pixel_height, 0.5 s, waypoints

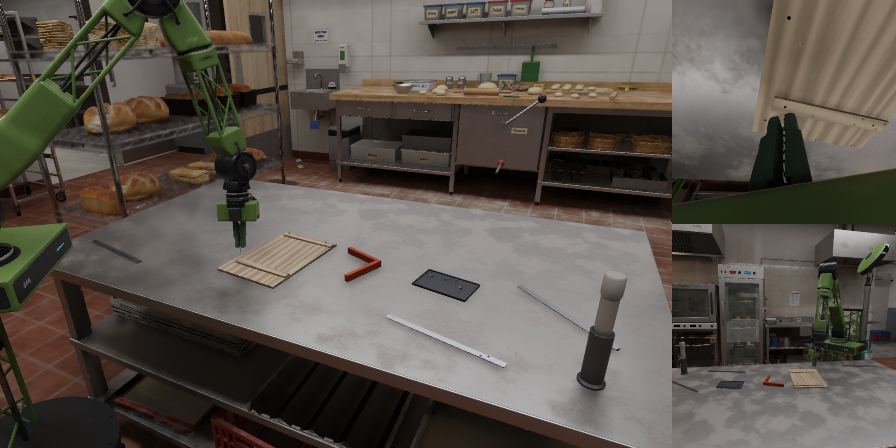R -293 551 1179, -1 99 -16, 100 0 -6, 5. Base. Camera 601, -1 38 93, 100 3 0

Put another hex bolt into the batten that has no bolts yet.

R240249045500500500495 B500500500
